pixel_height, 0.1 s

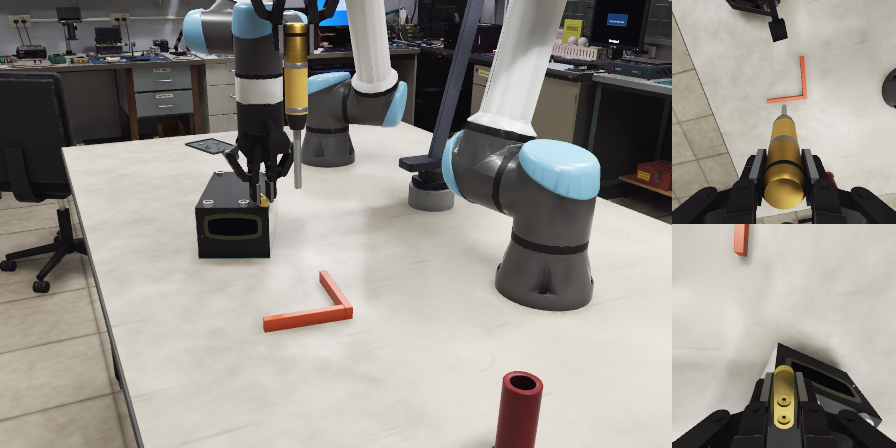R -122 338 1029, 0 100 1, -89 0 -45, 16. L -50 71 828, 0 100 0, 98 0 20, 30. Camera 471, 0 36 93, 100 -1 0

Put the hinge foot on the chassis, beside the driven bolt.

R262189131500500500484 L294033402500500500471
